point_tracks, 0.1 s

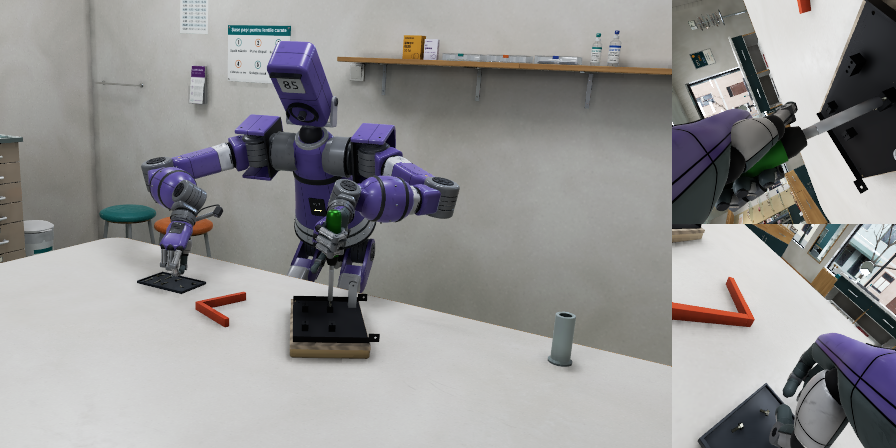R -396 132 1682, -6 99 12, -12 12 -99, 3, tips 17 34 107, 18 60 108, 6 43 74, -10 40 66. L 20 73 1428, 48 55 -69, 87 -17 47, 0, tips 64 -96 79, 21 -31 72, 5 -29 61, -11 -26 58. Base. Camera 1324, 4 -97 -23
0: (179.1, 228.4, 1.667)
1: (179.3, 274.6, 1.693)
2: (176.1, 276.4, 1.671)
3: (0.017, 0.034, 0.107)
4: (0.018, 0.060, 0.108)
5: (0.006, 0.043, 0.074)
6: (-0.010, 0.040, 0.066)
10: (318.8, 226.1, 1.511)
11: (348.6, 256.0, 1.433)
12: (340.5, 257.8, 1.423)
13: (0.064, -0.096, 0.079)
14: (0.021, -0.031, 0.072)
15: (0.005, -0.029, 0.061)
16: (-0.011, -0.026, 0.058)
base: (0.000, 0.000, 0.000)

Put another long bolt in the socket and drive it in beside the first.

0: (179.1, 228.4, 1.667)
1: (179.3, 274.7, 1.693)
2: (176.1, 276.4, 1.671)
4: (0.018, 0.061, 0.108)
5: (0.006, 0.043, 0.075)
10: (318.5, 226.1, 1.510)
11: (348.3, 256.1, 1.432)
12: (340.2, 257.9, 1.422)
13: (0.065, -0.095, 0.080)
14: (0.021, -0.031, 0.067)
15: (0.005, -0.032, 0.059)
16: (-0.011, -0.030, 0.053)
